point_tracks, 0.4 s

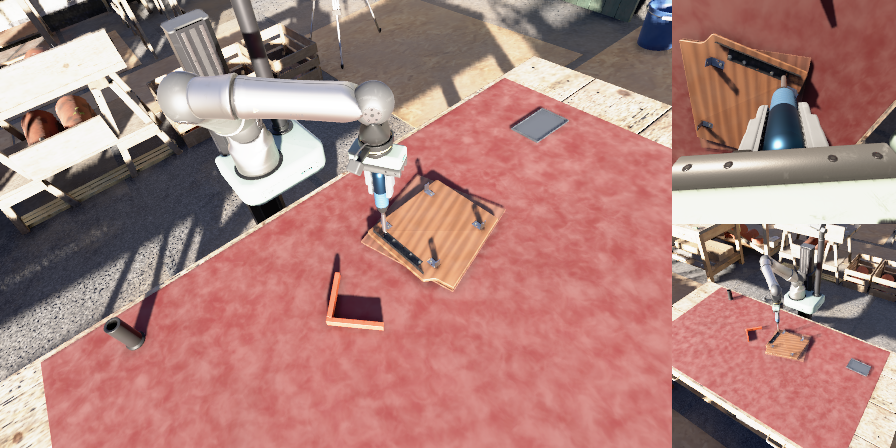R 101 -78 829, 16 62 77, -89 -24 38, 32. Base. Camera 808, -15 -62 -77
0: (375.8, 147.2, 0.736)
1: (390.7, 190.9, 0.819)
2: (369.1, 186.1, 0.839)
base: (0.000, 0.000, 0.000)

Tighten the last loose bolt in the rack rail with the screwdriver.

0: (376.5, 147.2, 0.739)
1: (384.3, 189.4, 0.828)
2: (375.5, 187.4, 0.836)
